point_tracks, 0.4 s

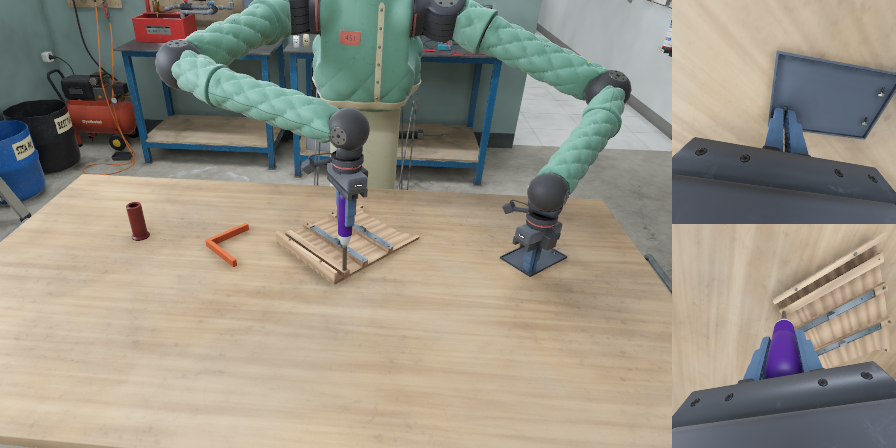R 22 -17 1141, -2 85 53, -42 -49 77, 33. L 484 104 1249, 1 85 53, 87 -27 42, 5. Base. Camera 760, 0 -85 -53
0: (346.0, 167.6, 1.077)
1: (349.7, 221.0, 1.120)
2: (339.6, 209.9, 1.161)
10: (538.9, 224.1, 1.186)
11: (532.3, 263.2, 1.255)
12: (525.3, 266.2, 1.244)
base: (0.000, 0.000, 0.000)

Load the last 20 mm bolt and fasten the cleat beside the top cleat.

0: (345.7, 169.7, 1.081)
1: (346.3, 219.3, 1.136)
2: (342.6, 215.2, 1.152)
10: (538.8, 224.3, 1.186)
11: (531.5, 263.7, 1.254)
12: (525.7, 266.1, 1.246)
